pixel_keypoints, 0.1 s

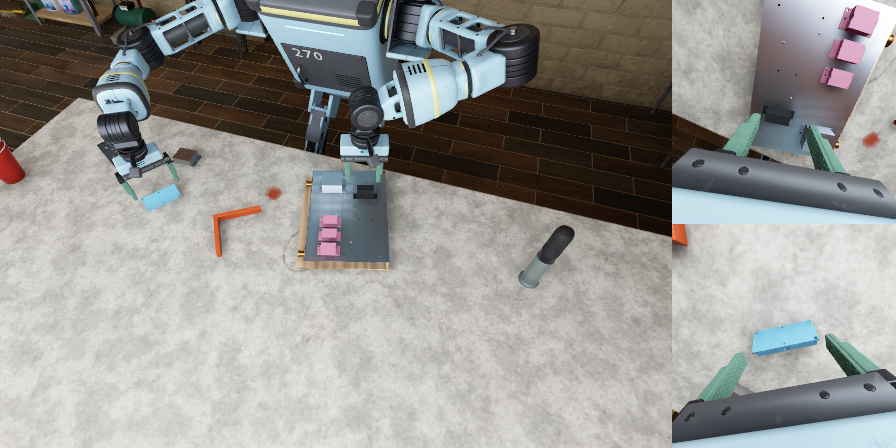R -512 -108 1084, 3 59 80, -82 47 -31, 110. L 70 -122 980, 3 59 80, -100 -1 5, 65. Base. Camera 857, -3 -59 -81

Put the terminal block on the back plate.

R302400511342431510299461510 B500500500
